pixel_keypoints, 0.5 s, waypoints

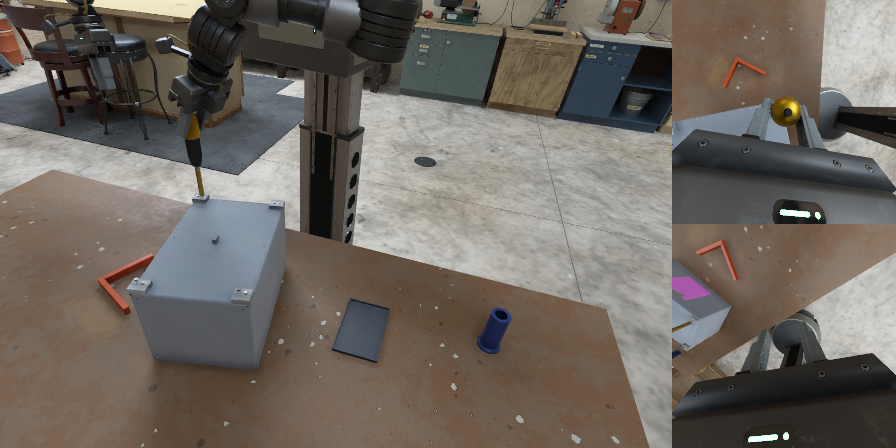R -583 -355 985, 8 91 41, -74 -22 63, 39. L -294 -196 784, -47 56 68, 47 -49 73, 34. Base. Camera 678, 5 -81 -58

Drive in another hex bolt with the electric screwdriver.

R256213500276291500267291500 L369288505359357489352362521 B500500500
